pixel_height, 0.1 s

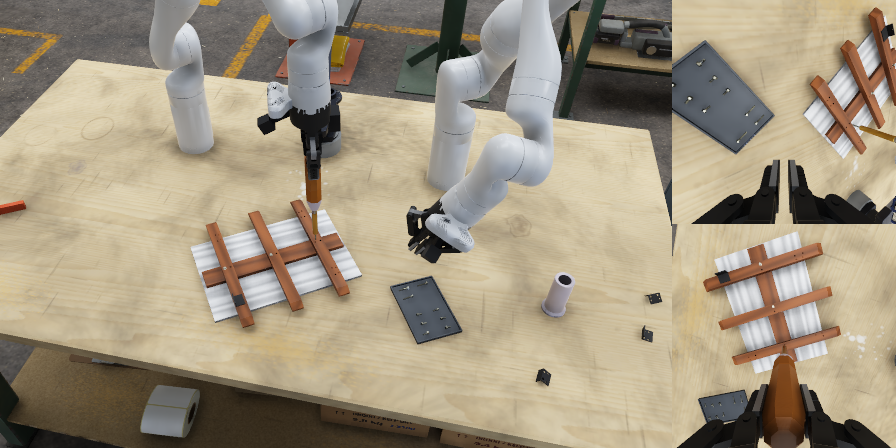R -43 763 920, 1 100 -1, -10 1 100, 30. L 166 877 814, -37 89 26, -83 -44 33, 8. Camera 1014, 0 71 70, 100 0 0

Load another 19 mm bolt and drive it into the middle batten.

R312162252500500501470 L418246132506476489501
